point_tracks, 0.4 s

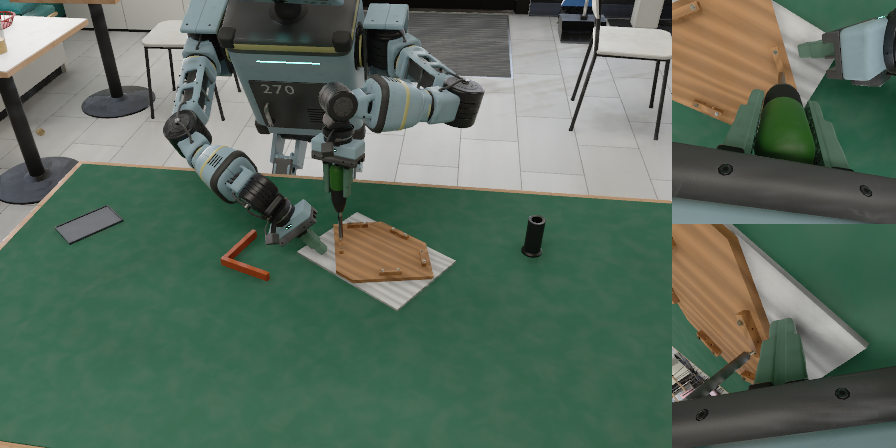R -35 58 1582, 67 62 41, -74 53 42, 0. L 4 -80 1511, 0 87 50, -88 -24 41, 36. Base. Camera 1752, -4 -81 -59
0: (284.8, 216.0, 1.533)
1: (323.2, 245.0, 1.578)
2: (317.1, 249.3, 1.586)
10: (337.1, 139.1, 1.451)
11: (326.1, 185.4, 1.522)
12: (347.9, 190.8, 1.499)
base: (0.000, 0.000, 0.000)

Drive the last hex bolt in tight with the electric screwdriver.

0: (285.2, 217.7, 1.536)
1: (323.3, 246.7, 1.582)
2: (317.1, 250.9, 1.591)
10: (337.2, 139.4, 1.450)
11: (328.8, 186.3, 1.519)
12: (345.3, 190.3, 1.501)
